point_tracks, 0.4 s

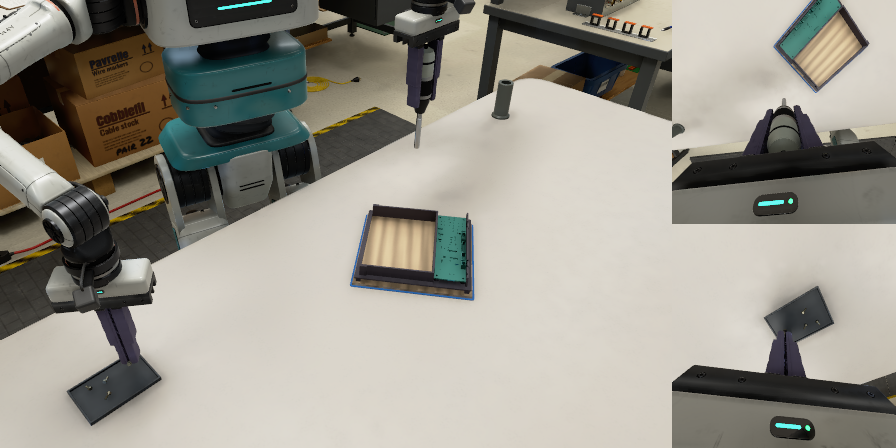R -314 196 870, 4 79 61, -99 9 -6, 2. L 165 -246 1107, 1 79 61, -73 42 -53, 37. Base. Camera 718, -1 -79 -61
0: (106.4, 295.4, 0.797)
1: (135.7, 351.0, 0.871)
2: (121.2, 352.6, 0.869)
10: (425.6, 33.9, 1.034)
11: (410.8, 100.1, 1.092)
12: (429.9, 91.2, 1.122)
base: (0.000, 0.000, 0.000)

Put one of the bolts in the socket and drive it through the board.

0: (144.0, 266.0, 0.827)
1: (181.9, 314.6, 0.908)
2: (169.8, 319.9, 0.905)
10: (425.6, 33.3, 1.034)
11: (413.6, 98.2, 1.096)
12: (427.2, 91.9, 1.117)
